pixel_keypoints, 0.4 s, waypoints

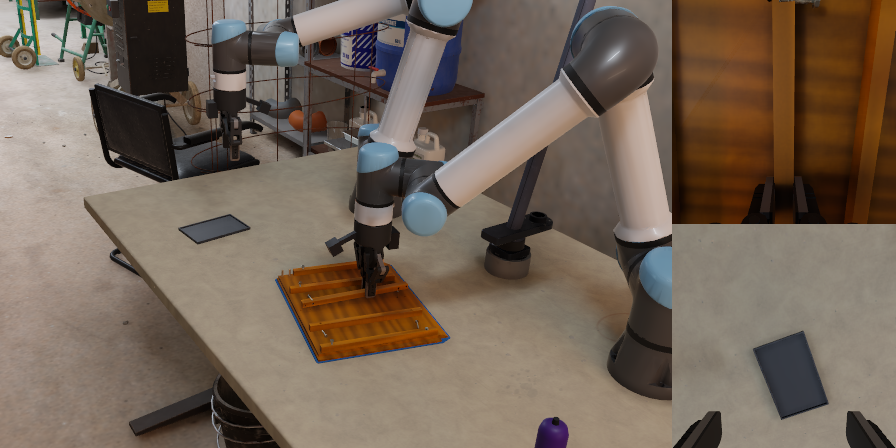R -251 -179 1732, -4 91 42, 32 41 -85, 84. L 68 124 1496, -4 90 43, -36 -41 84, 12. Camera 1547, 4 -90 -43

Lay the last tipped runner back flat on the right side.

R394315499390377499399399499 L535509499530583496534590503
